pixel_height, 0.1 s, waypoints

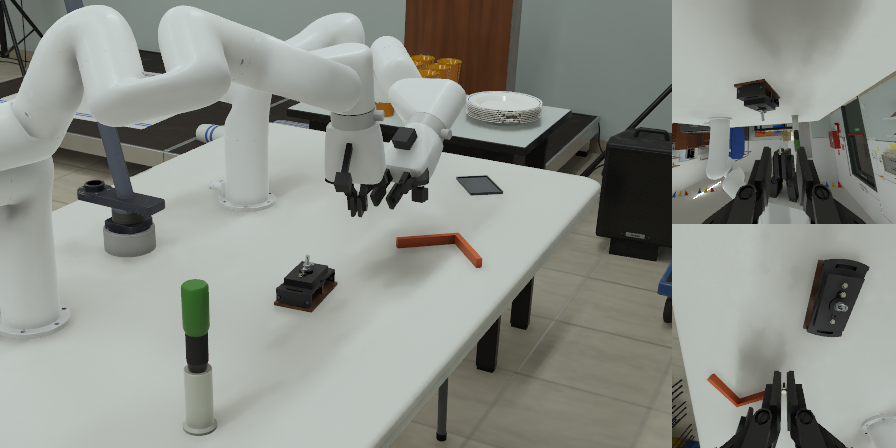R 49 620 1647, 7 99 11, -97 5 24, 5. L 106 633 1726, -47 51 -72, 82 -6 -57, 26. Camera 786, 1 37 93, 100 -2 0

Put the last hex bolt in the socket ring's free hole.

R349204161494450496495 L385185160506514475501
